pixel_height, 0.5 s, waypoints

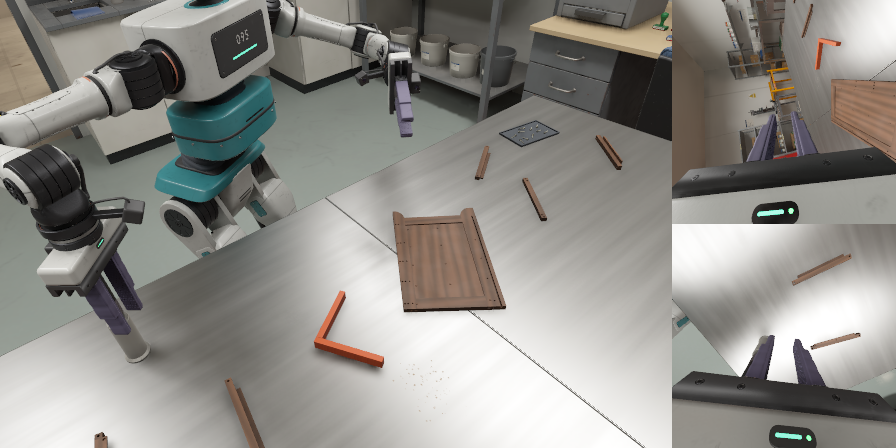R -369 519 437, -1 100 1, -6 1 -100, 35. L 109 431 824, 0 20 -98, 0 98 20, 27. Base. Camera 703, -5 64 77, 100 8 0

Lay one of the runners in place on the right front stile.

R092363160499544500500 L398149245509500494500 B500500500
